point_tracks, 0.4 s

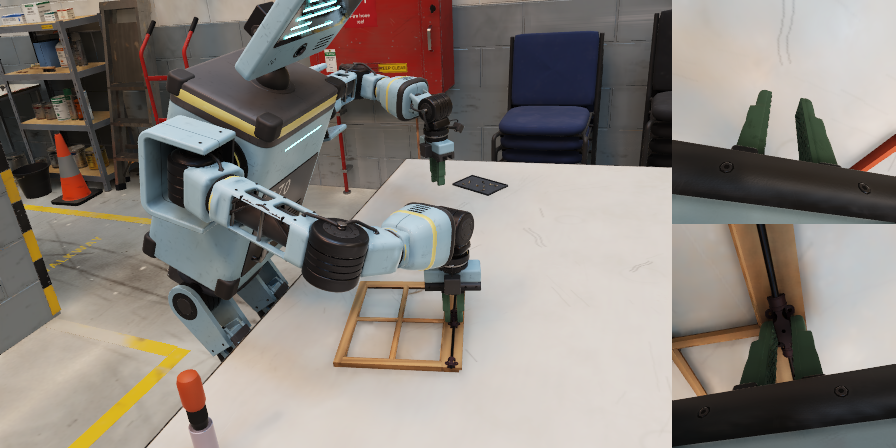R 247 191 1267, 11 90 42, 98 -3 -20, 15. L 291 -128 1728, 11 90 42, 36 36 -86, 24. Base. Camera 755, -11 -90 -42
0: (451.0, 264.2, 1.217)
1: (444.5, 314.2, 1.270)
2: (461.3, 314.2, 1.263)
10: (435.4, 137.9, 1.677)
11: (440.9, 180.5, 1.709)
12: (433.2, 175.9, 1.747)
base: (0.000, 0.000, 0.000)

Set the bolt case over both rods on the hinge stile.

0: (451.4, 264.1, 1.215)
1: (445.9, 314.1, 1.269)
2: (460.5, 314.3, 1.262)
10: (435.4, 138.0, 1.677)
11: (440.9, 180.6, 1.709)
12: (433.2, 176.0, 1.747)
